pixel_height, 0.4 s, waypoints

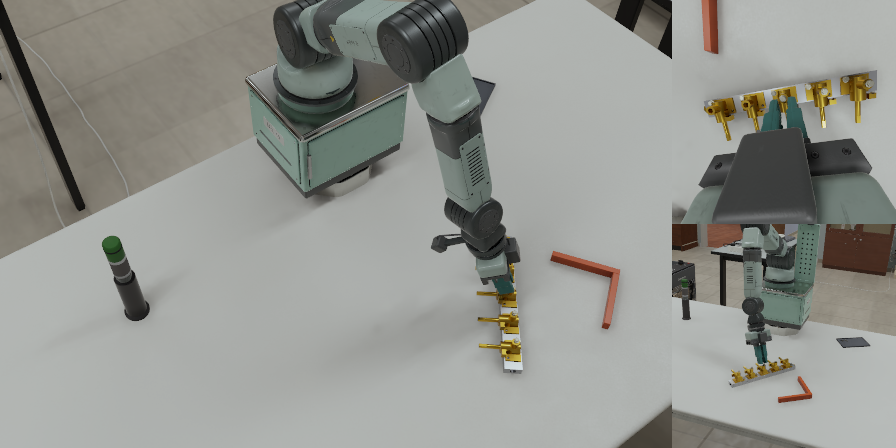R 310 1208 800, 39 92 -3, -7 0 -100, 12. Camera 1276, 0 79 61, 100 0 0

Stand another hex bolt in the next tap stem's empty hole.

R501275088500500500526
